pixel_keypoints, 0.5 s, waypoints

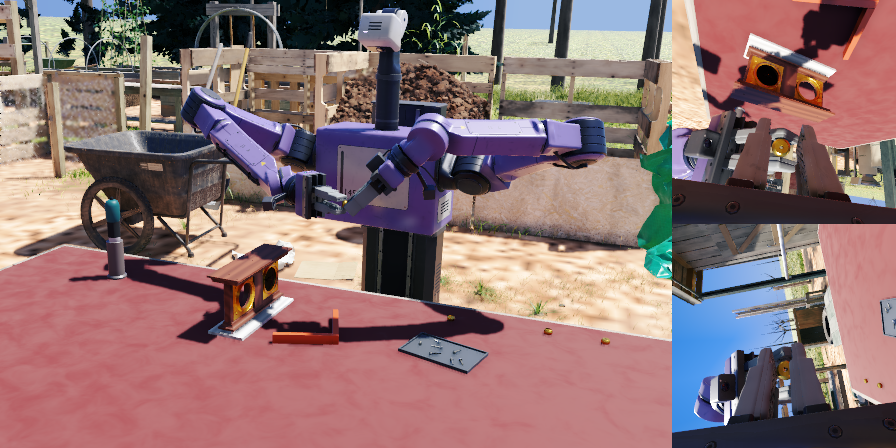R 5 -41 1362, 62 23 -75, -3 96 27, 17. L 35 -37 1360, -72 64 28, -12 27 -95, 26. Base. Camera 593, 2 -96 -27

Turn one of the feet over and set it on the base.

R468452500501458501501480499 L557414501513475503515468498 B500500500
